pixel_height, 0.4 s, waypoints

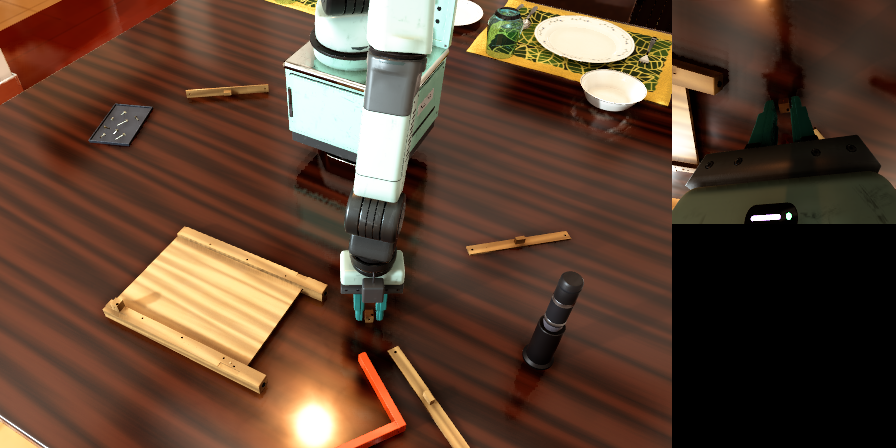R 55 787 578, 0 100 1, 100 0 1, 22. Camera 813, 0 71 70, 100 0 0

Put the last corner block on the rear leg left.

R368312017500500500500
